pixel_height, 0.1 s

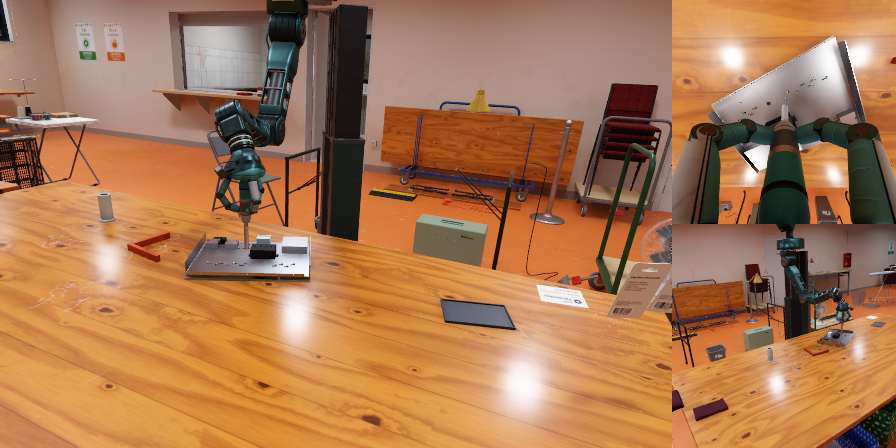R -211 338 1004, 1 100 -1, -58 1 82, 24, tips 0 -20 136, 18 11 136, -17 10 136. Base. Camera 494, 2 34 94, 100 -5 0

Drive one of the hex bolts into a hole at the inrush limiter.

R245216146500500500485t500510494i476492481m522490481 B500500500
